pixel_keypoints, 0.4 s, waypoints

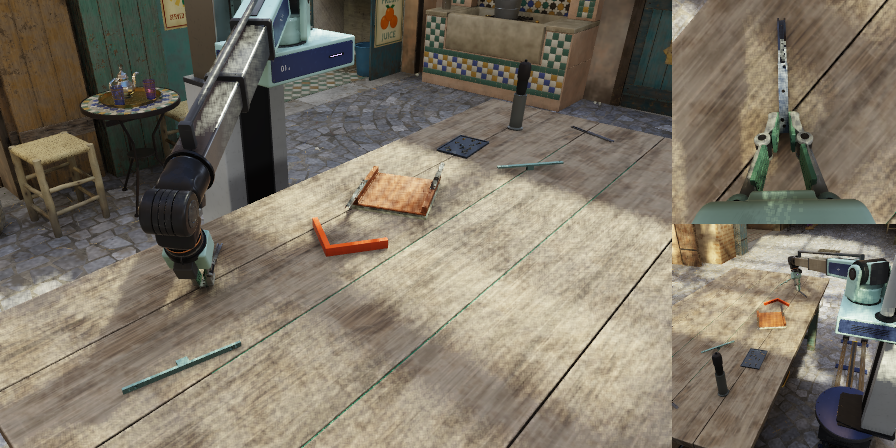R -246 98 1020, 1 51 86, 100 1 -2, 12. Base. Camera 610, 0 -87 -50

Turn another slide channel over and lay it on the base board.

R354432512356522471371522471
